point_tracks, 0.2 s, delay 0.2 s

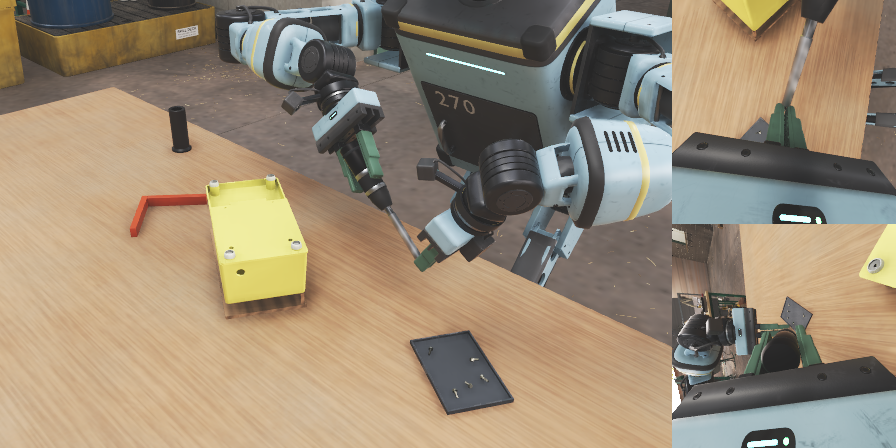R 44 -69 974, 28 89 -36, -59 45 66, 33. L 131 53 954, -38 52 76, 70 -37 61, 3. Base. Camera 656, 0 -86 -51
0: (341.7, 109.4, 1.017)
1: (375.9, 167.4, 0.957)
2: (353.6, 185.3, 0.992)
10: (469.8, 215.3, 0.862)
11: (430.0, 256.1, 0.961)
12: (420.2, 262.4, 0.947)
base: (0.000, 0.000, 0.000)

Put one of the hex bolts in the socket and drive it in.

0: (343.0, 110.6, 1.017)
1: (370.0, 174.1, 0.967)
2: (361.5, 181.0, 0.980)
10: (468.7, 214.1, 0.863)
11: (429.1, 254.1, 0.962)
12: (418.2, 261.0, 0.947)
